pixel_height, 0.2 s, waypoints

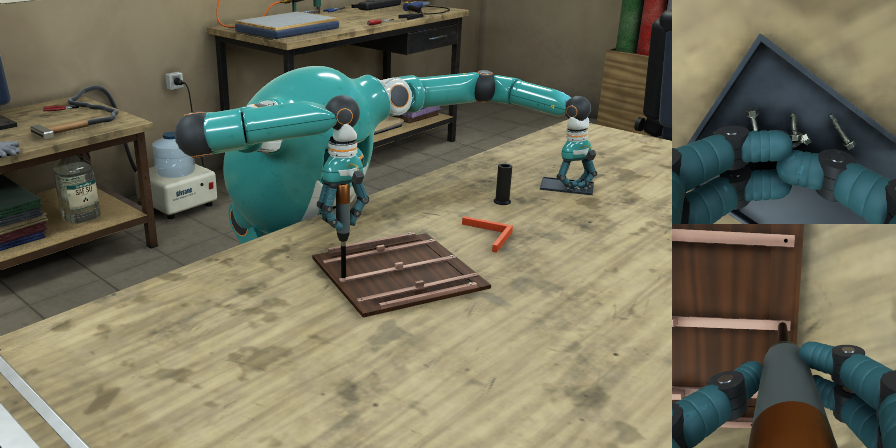R 9 655 1481, 1 100 -6, -88 -2 -47, 20, tips 0 -19 145, 12 17 147, -12 19 146. L 694 811 2053, 9 99 -6, -97 7 -24, 0, tips 0 5 128, 12 -4 130, -12 -3 129. Base. Camera 813, 0 41 91, 100 1 0

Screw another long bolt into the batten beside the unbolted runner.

R343219157500500500485t500519492i500486495m500483493 L575187000500500500500t500496498i500504499m500502499 B500500500
